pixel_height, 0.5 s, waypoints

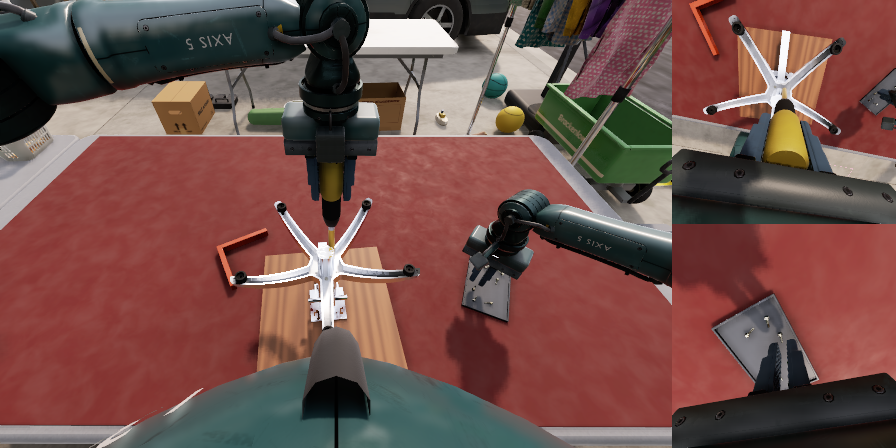R 320 559 356, -1 100 -1, -78 0 63, 10. L -7 277 325, -1 100 -2, 100 1 0, 34. Base. Head 0 47. Camera 600, 0 73 68, 100 0 0

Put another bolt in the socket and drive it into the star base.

R478277041500500500501 L330191321500500500466 B500500500
